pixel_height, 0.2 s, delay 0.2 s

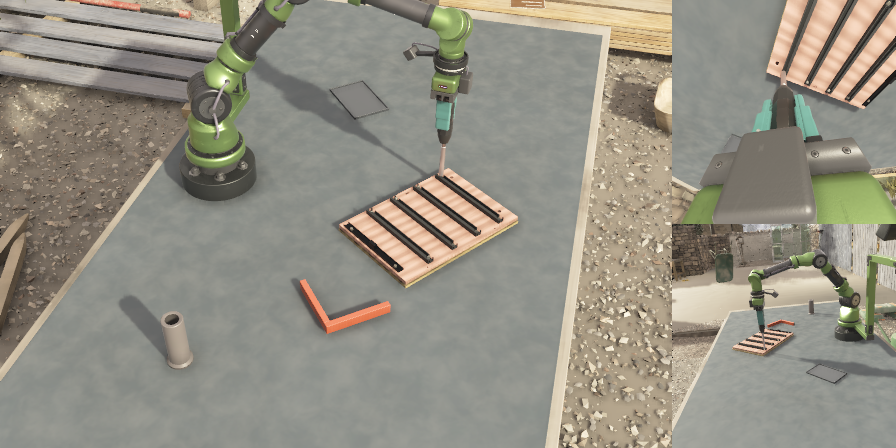R 212 1026 1493, -1 100 1, -36 1 -93, 30. Camera 1203, -1 66 75, 100 2 0

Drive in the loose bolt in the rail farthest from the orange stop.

R444121169500500500470
